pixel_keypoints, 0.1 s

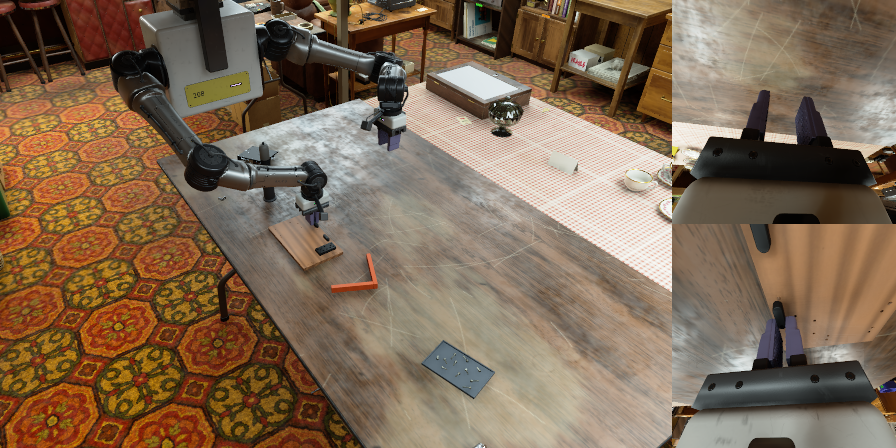R -78 -19 1726, -3 73 69, -84 35 -41, 9. L 159 -246 1608, 2 79 61, -55 -50 67, 35. Base. Camera 1083, -2 -79 -62

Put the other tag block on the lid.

R475450502478491500472493503
